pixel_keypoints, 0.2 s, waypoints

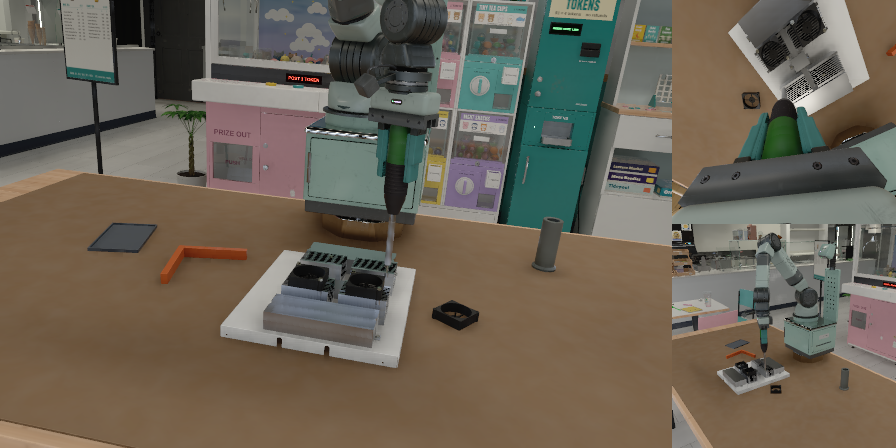R 96 -83 848, -7 94 33, -81 -25 53, 37. Camera 428, 7 -94 -33

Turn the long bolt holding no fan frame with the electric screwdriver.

R568301500567420517554417483
